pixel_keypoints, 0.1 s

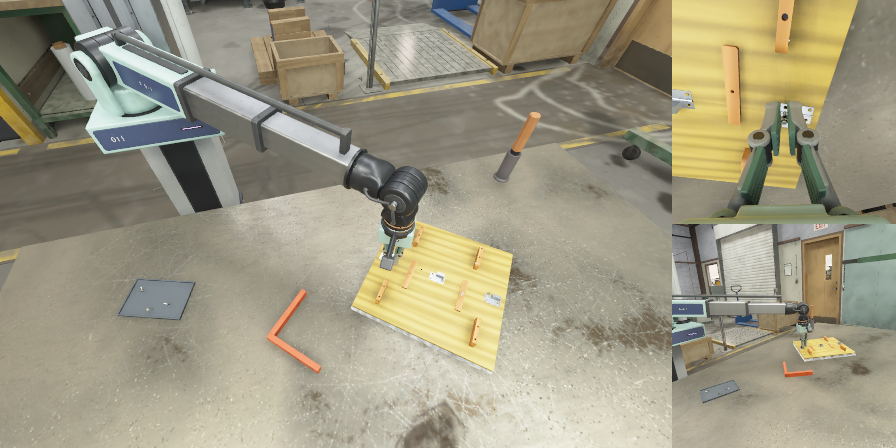R 136 82 737, 5 62 78, -95 -20 22, 6. Base. Camera 670, -1 -64 -77

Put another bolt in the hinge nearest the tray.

R560507500558552503550549500 B500500500
